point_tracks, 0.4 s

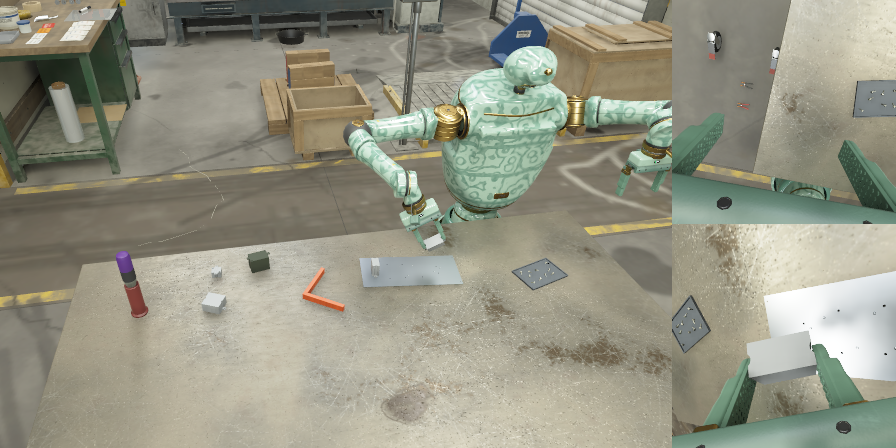R 295 48 1555, 46 78 42, -88 44 16, 53. L 900 -104 1521, -1 80 59, -98 11 -17, 110. Base. Camera 1090, 1 -80 -59
0: (416.0, 207.5, 1.504)
1: (442.6, 233.5, 1.549)
2: (420.6, 243.9, 1.561)
10: (651.9, 152.5, 1.450)
11: (617.4, 190.4, 1.510)
12: (655.6, 186.0, 1.532)
base: (0.000, 0.000, 0.000)

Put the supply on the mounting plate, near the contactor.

0: (407.6, 212.0, 1.507)
1: (433.0, 235.5, 1.561)
2: (417.8, 247.1, 1.557)
10: (652.0, 152.6, 1.450)
11: (617.4, 190.5, 1.510)
12: (655.6, 186.1, 1.532)
